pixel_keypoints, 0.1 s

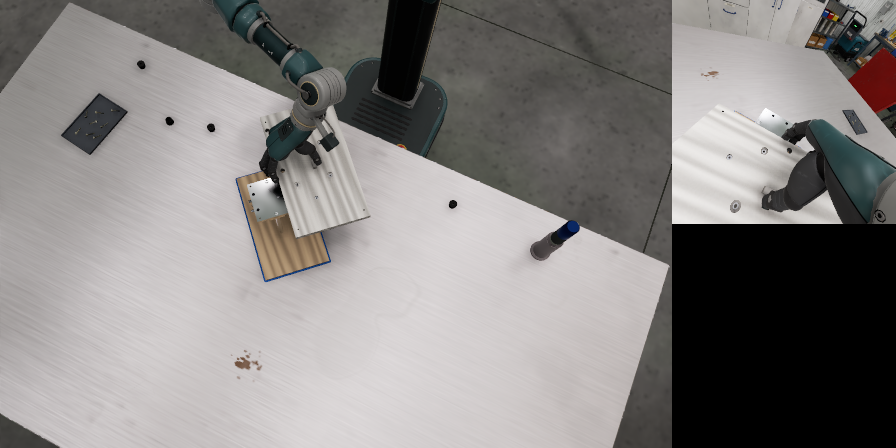R -87 -121 1215, 17 42 89, -94 33 3, 82, tips 15 -2 124, 24 95 125, 6 95 125, -10 43 56, -22 41 51. Base. Camera 1310, 1 -31 -95

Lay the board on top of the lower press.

R432381494466418494429438493t503542496i498474500m500478497r500500500l500500500
